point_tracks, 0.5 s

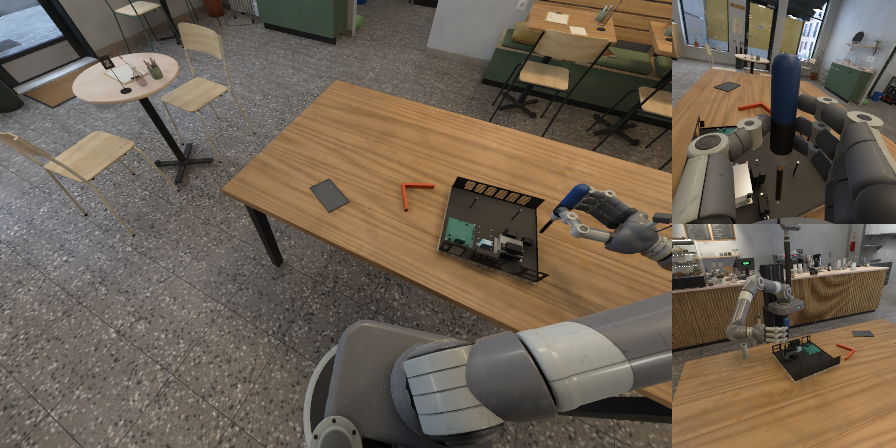R 649 -47 713, -69 -56 46, 70 -66 26, 26, tips 0 -27 175, 30 23 178, 0 22 177, -30 22 178. Base. Head 12 56. Camera 787, 0 -56 -83
0: (621.8, 230.7, 0.658)
1: (565.8, 211.3, 0.707)
2: (573.5, 200.7, 0.719)
3: (0.000, -0.027, 0.175)
4: (0.030, 0.023, 0.178)
5: (0.000, 0.022, 0.177)
6: (-0.030, 0.022, 0.178)
base: (0.000, 0.000, 0.000)
head: (0.209, 0.977)

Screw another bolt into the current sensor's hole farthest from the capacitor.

0: (624.2, 242.5, 0.683)
1: (575.2, 218.0, 0.721)
2: (579.1, 211.8, 0.733)
3: (0.000, -0.004, 0.167)
4: (0.030, 0.010, 0.173)
5: (0.000, 0.009, 0.173)
6: (-0.030, 0.010, 0.173)
